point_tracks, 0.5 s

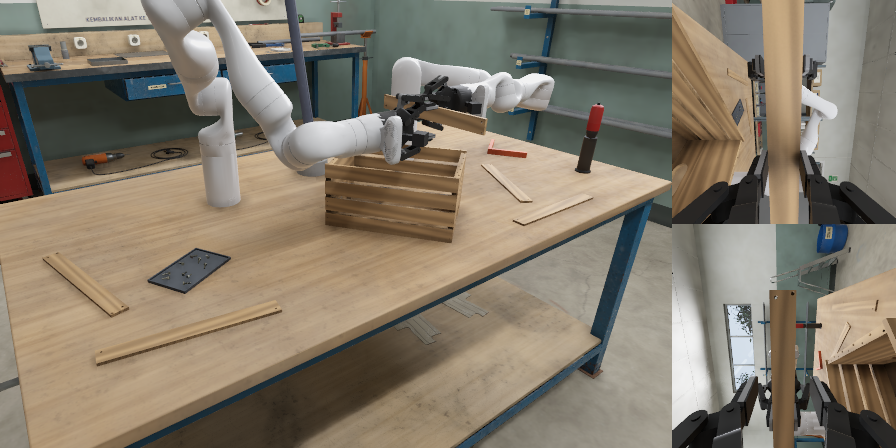R 194 -217 1026, 82 -26 52, 0 90 44, 56. L 201 -278 1148, -81 26 -53, 0 -90 -44, 32. Camera 534, 0 -90 -44
0: (382.9, 130.2, 0.964)
1: (427.5, 103.3, 1.009)
2: (424.6, 138.5, 1.043)
10: (453.5, 100.1, 1.212)
11: (420.2, 95.1, 1.137)
12: (418.5, 117.2, 1.159)

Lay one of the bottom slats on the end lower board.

0: (339.8, 124.3, 0.899)
1: (389.8, 113.1, 0.965)
2: (387.5, 151.1, 0.969)
10: (469.8, 82.6, 1.186)
11: (431.8, 93.1, 1.137)
12: (431.4, 101.1, 1.150)
